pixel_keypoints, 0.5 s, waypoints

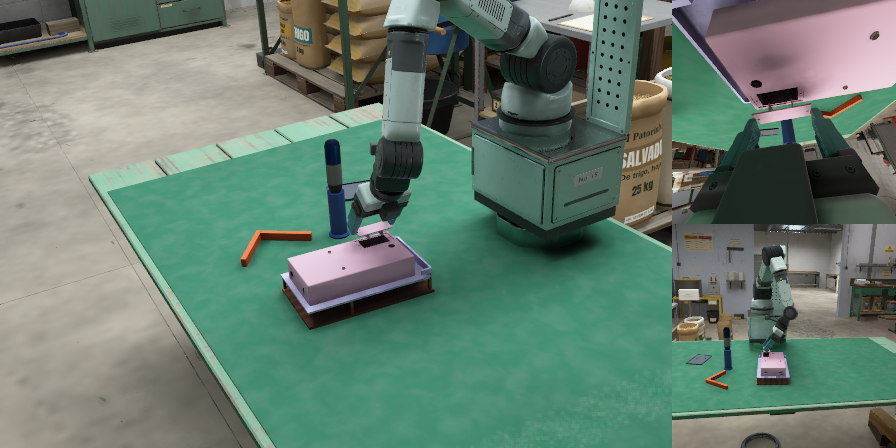R 72 -6 1563, -18 50 85, -91 24 -33, 75. Camera 854, -8 -88 -46

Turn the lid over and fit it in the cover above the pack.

R551461503556495504516510507
